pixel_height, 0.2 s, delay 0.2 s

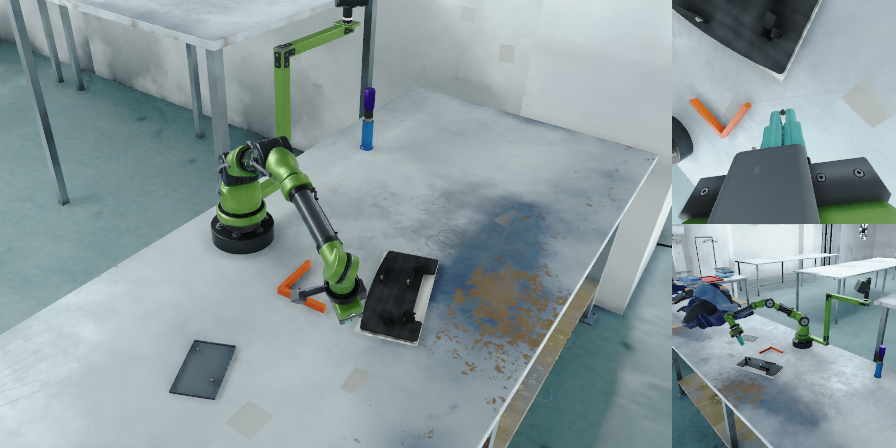R 43 907 985, 7 91 41, 36 36 -86, 6. Camera 1005, 2 56 83, 100 -3 0

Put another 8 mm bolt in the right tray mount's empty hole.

R370308098476423484494
